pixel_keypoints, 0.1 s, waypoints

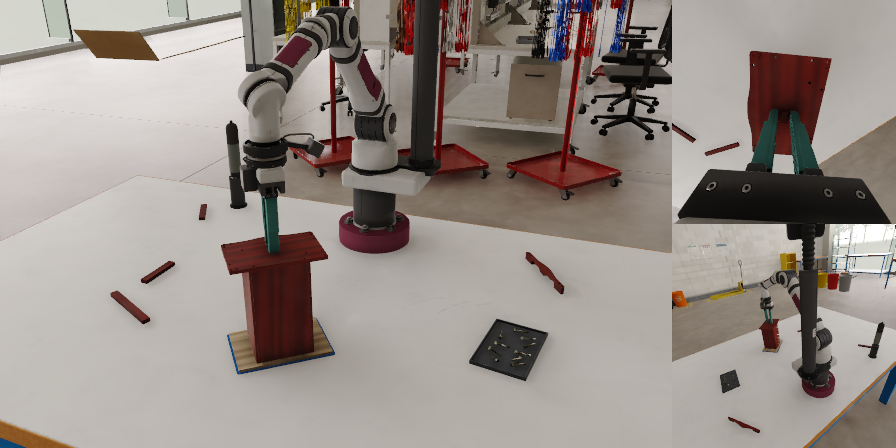R -106 29 1023, 2 91 41, 30 39 -87, 17. Camera 649, -2 -91 -41

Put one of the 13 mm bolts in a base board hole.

R430403490432500491437514491
